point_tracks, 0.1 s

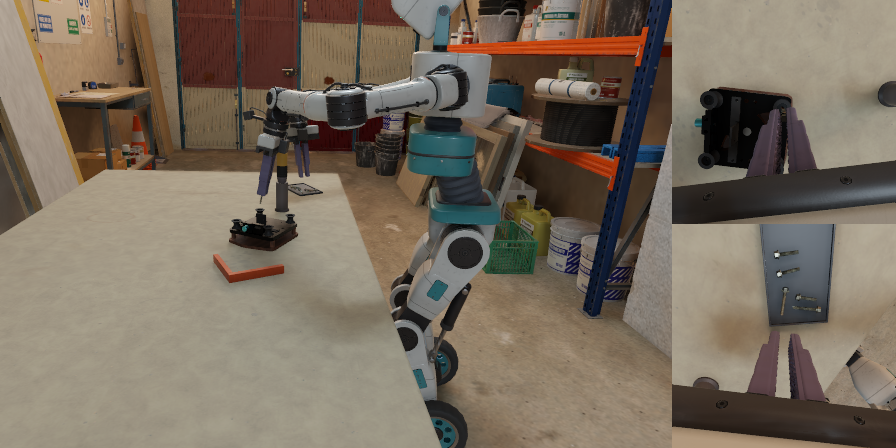R -115 -181 1790, 9 97 24, 93 -17 33, 13. L -208 -96 1414, -24 91 35, 18 -31 93, 8. Base. Camera 491, 4 -95 -32
0: (299.4, 139.0, 1.760)
1: (298.7, 173.3, 1.784)
2: (307.4, 172.0, 1.795)
10: (269.9, 148.8, 1.372)
11: (263.4, 188.1, 1.427)
12: (260.3, 190.6, 1.401)
base: (0.000, 0.000, 0.000)

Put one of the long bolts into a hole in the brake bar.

0: (299.2, 139.6, 1.761)
1: (298.9, 173.7, 1.786)
2: (306.7, 172.6, 1.796)
10: (269.6, 149.6, 1.372)
11: (262.7, 189.2, 1.423)
12: (260.5, 191.0, 1.404)
